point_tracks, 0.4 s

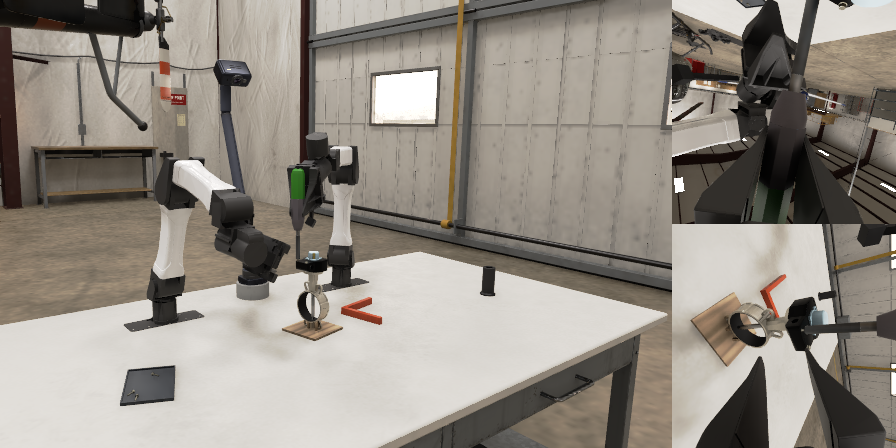R -143 89 1318, 63 35 69, 40 -91 10, 40. L -93 -27 1343, -30 46 -84, 95 7 -31, 30. Camera 511, 2 -99 -17
0: (237.2, 243.8, 1.234)
1: (269.7, 271.8, 1.315)
2: (280.1, 248.8, 1.320)
10: (313.4, 191.7, 1.443)
11: (306.6, 212.5, 1.335)
12: (287.4, 211.2, 1.351)

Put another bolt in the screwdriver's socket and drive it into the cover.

0: (237.2, 243.8, 1.234)
1: (271.9, 266.9, 1.316)
2: (277.9, 253.8, 1.319)
10: (313.4, 191.6, 1.444)
11: (304.7, 212.3, 1.337)
12: (289.4, 211.3, 1.349)
